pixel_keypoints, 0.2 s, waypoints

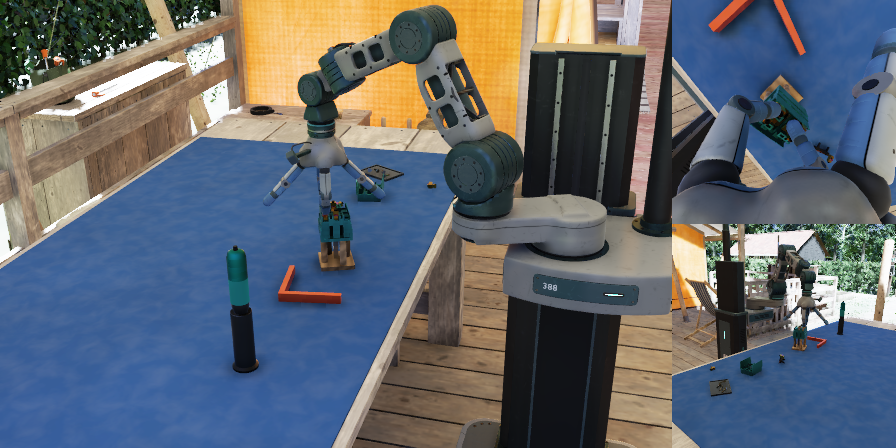R -25 -45 1790, 3 92 40, -10 -39 91, 18, tips 0 -19 157, 124 0 138, 0 18 158, -124 0 139. Base. Camera 823, -3 -92 -40

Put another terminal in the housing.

R487382495489464496488456493t500501500i500500501m500500500r500500499 B499500500
